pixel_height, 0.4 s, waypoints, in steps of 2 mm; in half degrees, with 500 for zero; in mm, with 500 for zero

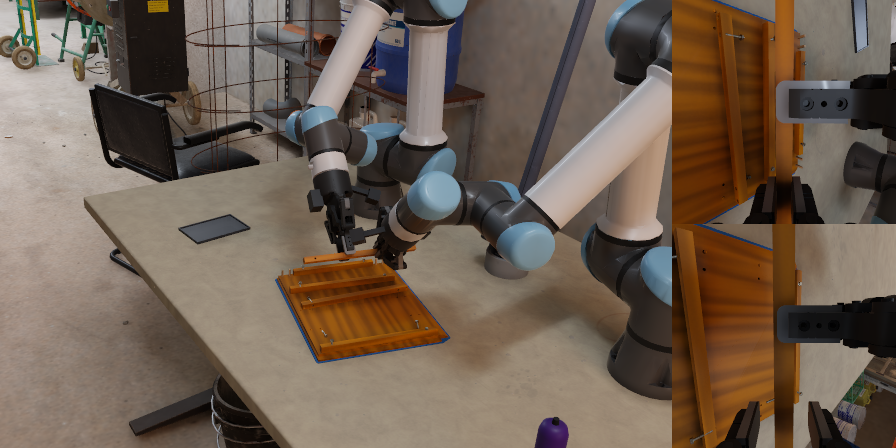R 43 647 1275, 22 71 -67, 23 -71 -67, 36. L 116 646 1268, -23 71 67, -23 -71 67, 10. Camera 1547, 2 43 90, 100 -4 0

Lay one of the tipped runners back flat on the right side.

R330213471506500502505 L382251447492500497490
